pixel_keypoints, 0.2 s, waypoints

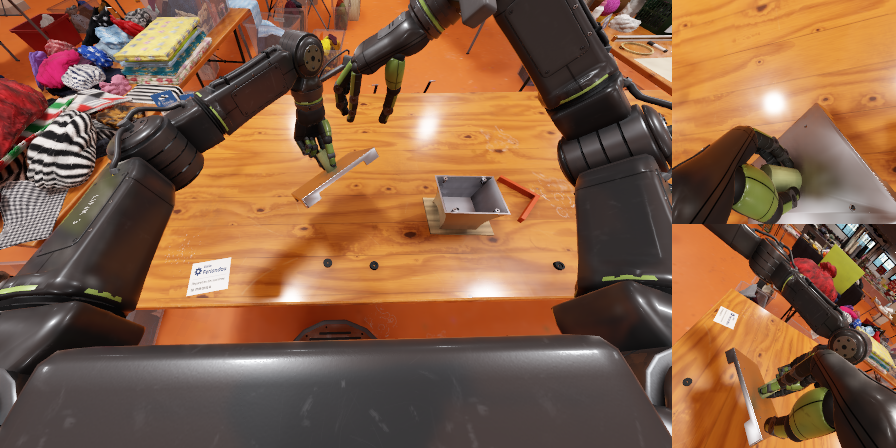R 62 -200 406, 0 53 85, -99 -12 8, 50, tips 16 23 127, 20 82 129, 4 94 126, -12 98 122, -28 98 106. L -16 -153 559, 36 89 28, 35 14 -93, 22, tips 16 -31 124, 24 -67 125, 6 -68 125, -10 -43 56, -22 -41 51. Base. Head -1 58. Camera 599, 0 -52 -85

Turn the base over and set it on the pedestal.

R536210505544336506510332503t499501498i501502498m500496500r500496500l501498501 L470334499496401494492404471t502481494i499509498m500512495r499500500l501501501 B500500500
